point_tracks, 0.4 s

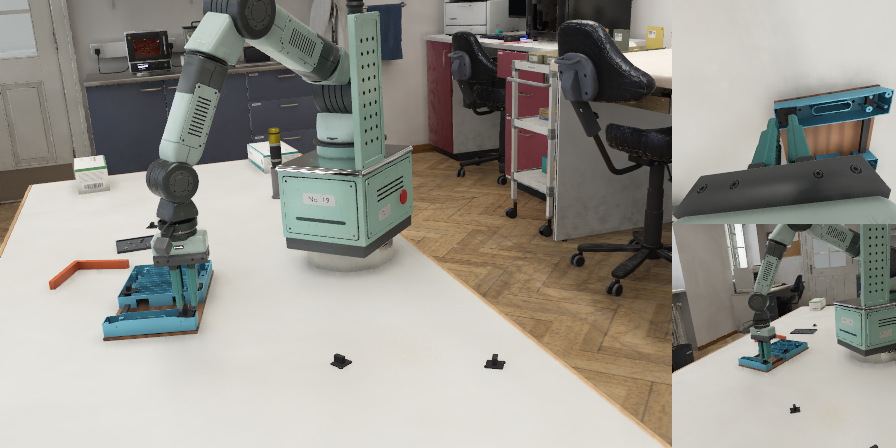R -273 136 1373, 6 95 30, -100 8 -6, 15. Camera 1347, -6 -95 -30
0: (178.4, 235.2, 1.337)
1: (195.8, 296.3, 1.374)
2: (176.8, 297.9, 1.372)

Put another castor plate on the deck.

0: (182.2, 232.6, 1.330)
1: (199.6, 294.1, 1.367)
2: (180.5, 295.8, 1.364)
